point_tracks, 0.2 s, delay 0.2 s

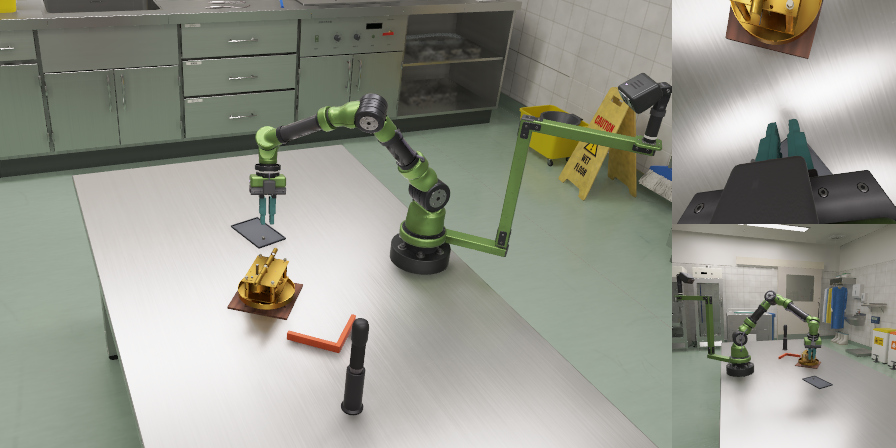R -189 -12 1944, -4 97 23, -98 1 -21, 13. Camera 1079, 7 -87 -50
0: (266.7, 175.2, 1.916)
1: (272.2, 218.4, 1.948)
2: (260.1, 218.5, 1.941)

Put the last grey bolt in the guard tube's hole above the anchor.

0: (264.4, 186.7, 1.965)
1: (269.5, 224.1, 2.027)
2: (258.0, 225.0, 2.018)
